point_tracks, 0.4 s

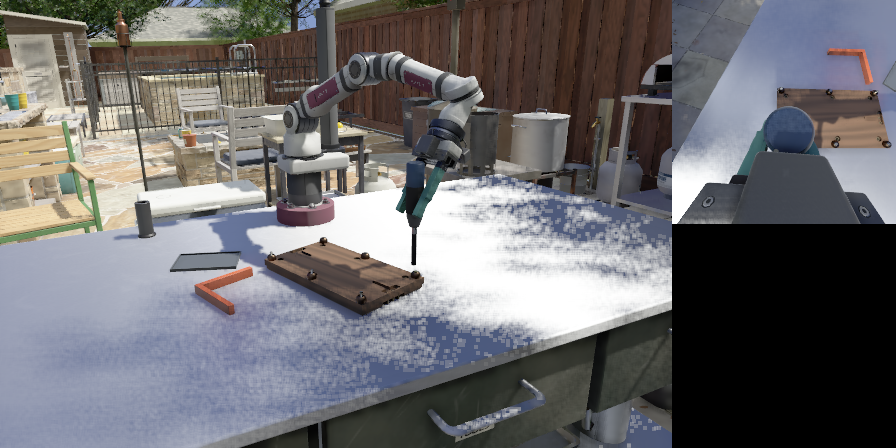R 139 -29 944, -43 90 -7, -60 -23 76, 34. Camera 444, -3 -95 -31
0: (436.2, 150.6, 0.952)
1: (419.9, 210.7, 0.924)
2: (399.3, 204.7, 0.965)

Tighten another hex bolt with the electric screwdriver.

0: (403.5, 147.5, 0.904)
1: (383.5, 209.7, 0.881)
2: (374.7, 207.6, 0.894)
